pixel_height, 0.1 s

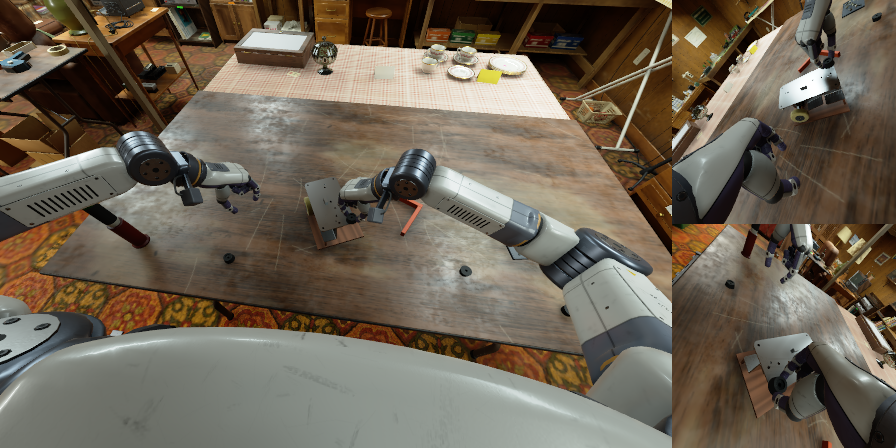R 44 505 353, 0 100 0, -84 0 55, 10, tips 14 31 123, 15 66 125, 6 45 63, -10 43 56, -22 42 51. L -232 467 367, 0 100 0, -74 0 -67, 28, tips 15 -17 124, 15 -76 125, 6 -43 74, -10 -40 66, -21 -39 60. Base. Head 8 57. Camera 620, 0 84 54, 100 0 0

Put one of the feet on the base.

R352215113500500500490t502515495i503486496m500500500r500499501l501499500 L244202153500500500499t500500500i500500500m500500500r500500500l501501500 B500500500
